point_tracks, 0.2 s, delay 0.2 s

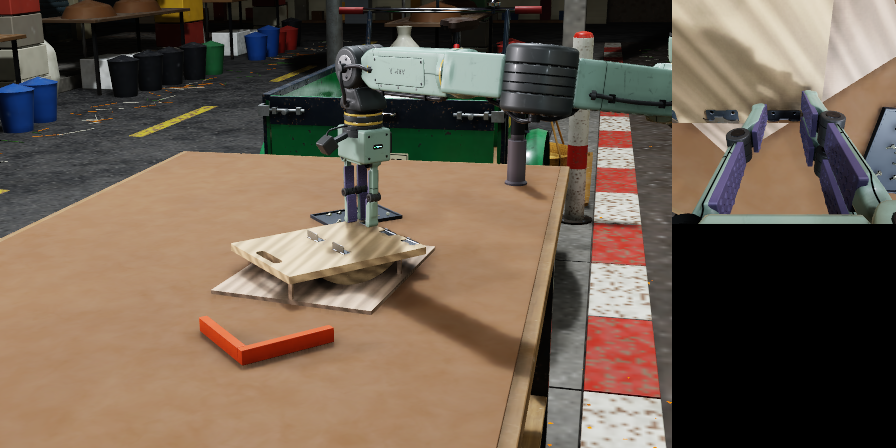R 48 -19 1562, 2 96 28, -52 -23 82, 31. Base. Camera 483, -2 -96 -28
0: (362.7, 141.9, 1.529)
1: (371.9, 215.3, 1.541)
2: (355.2, 208.7, 1.583)
base: (0.000, 0.000, 0.000)

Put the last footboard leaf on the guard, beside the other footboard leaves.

0: (363.7, 141.7, 1.531)
1: (371.2, 214.4, 1.547)
2: (357.7, 209.0, 1.581)
